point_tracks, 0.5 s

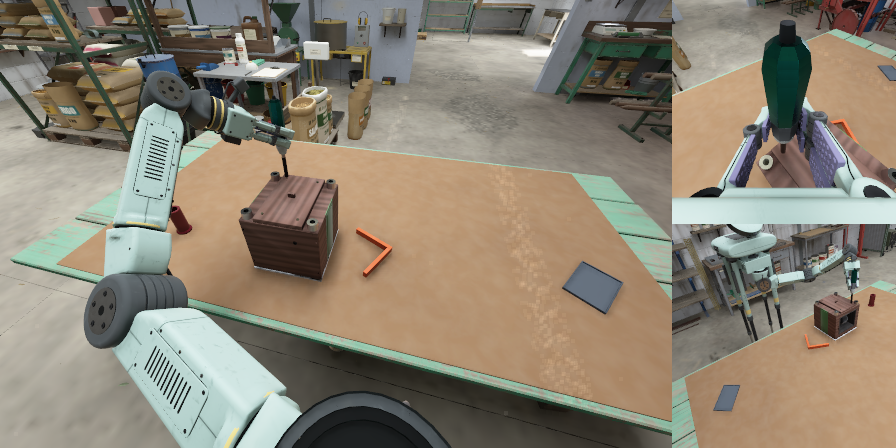R -137 -222 635, 70 2 71, 59 55 -59, 29. Base. Head 14 43. Camera 595, 0 -73 -68
0: (233.4, 119.4, 0.549)
1: (276.2, 131.2, 0.650)
2: (285.1, 137.8, 0.621)
base: (0.000, 0.000, 0.000)
head: (0.242, 0.751)

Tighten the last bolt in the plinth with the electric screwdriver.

0: (233.6, 119.6, 0.551)
1: (278.8, 133.6, 0.642)
2: (282.5, 136.2, 0.630)
head: (0.239, 0.751)
